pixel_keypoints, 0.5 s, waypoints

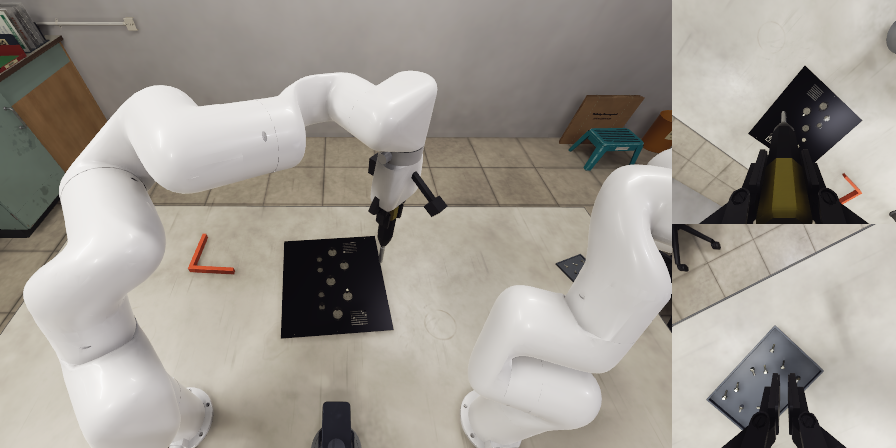R 729 136 856, 22 72 66, -44 67 -59, 8. L 113 -26 683, 0 66 75, -71 52 -47, 33. Camera 806, 0 -66 -75

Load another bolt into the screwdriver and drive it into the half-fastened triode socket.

R789546531773584526772598523 L560412498549483510555476488
